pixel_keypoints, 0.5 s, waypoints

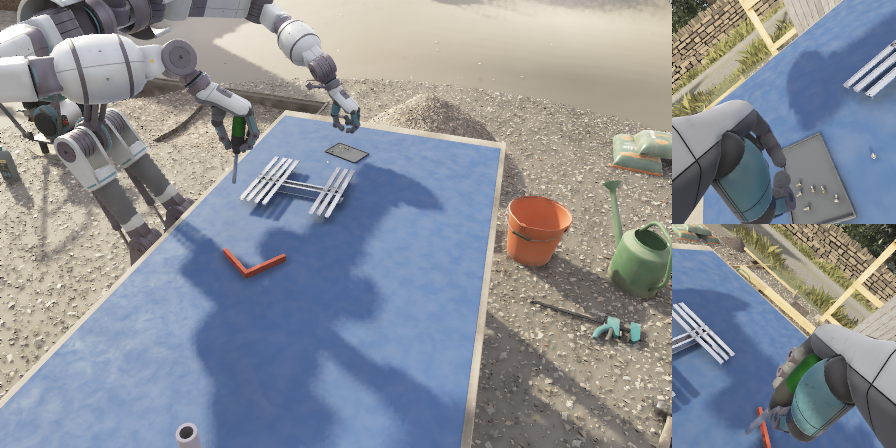R -258 -210 1336, -1 81 59, 100 4 -3, 22, tips 22 35 153, 34 78 155, 9 77 154. L 36 -358 1986, -2 81 59, -87 -30 38, 0, tips 24 -44 133, 27 -72 135, 9 -54 93. Base. Camera 968, 2 -81 -59

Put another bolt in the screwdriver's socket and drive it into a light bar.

R396313499396378499406379499t503523493i497485495m500491497 L509317500505359501512363498t500500500i500500500m500500500 B499555499
